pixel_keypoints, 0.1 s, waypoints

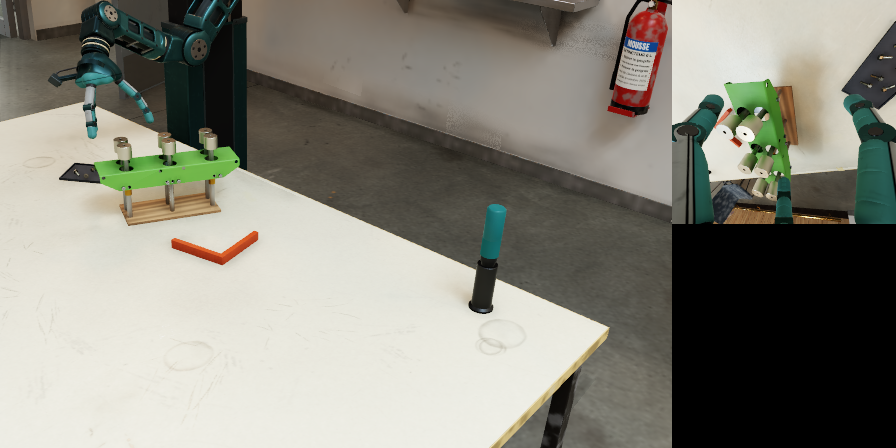R -502 -221 1717, 18 95 26, 23 -30 93, 148, tips 0 -85 152, 73 42 153, -72 42 153. Base. Camera 1572, 5 -89 -46

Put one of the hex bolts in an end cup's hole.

R262272501t500504500i499499500m501499500 B500500500
